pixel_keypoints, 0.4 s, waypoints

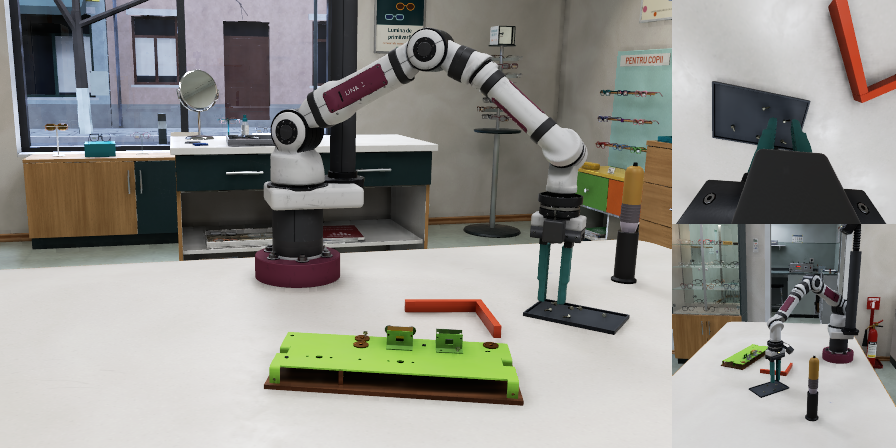R 364 120 1164, -2 98 20, -87 -12 48, 20. Camera 385, 1 -98 -20

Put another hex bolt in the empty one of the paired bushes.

R731494486734604478711592496
